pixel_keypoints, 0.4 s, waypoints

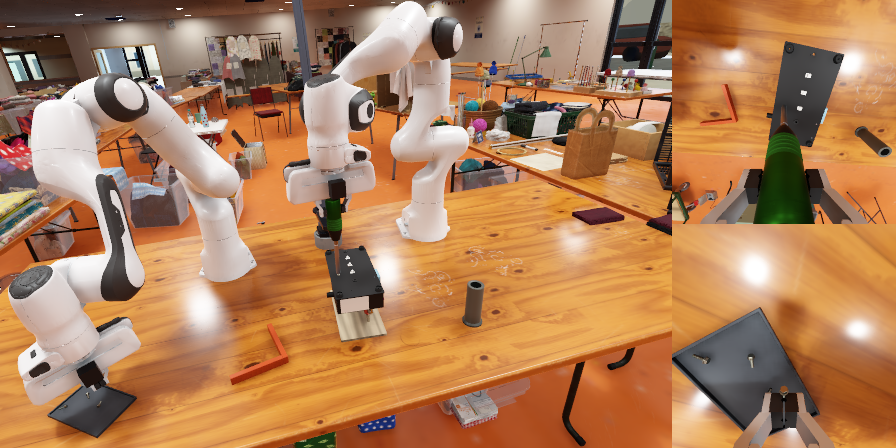R -507 337 797, 10 85 51, 74 -41 54, 2. L -6 -34 859, 7 90 43, 94 -20 26, 35. Camera 651, -7 -90 -43

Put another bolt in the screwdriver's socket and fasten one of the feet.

R250653469287692511294686499 L491381484505456484486461486
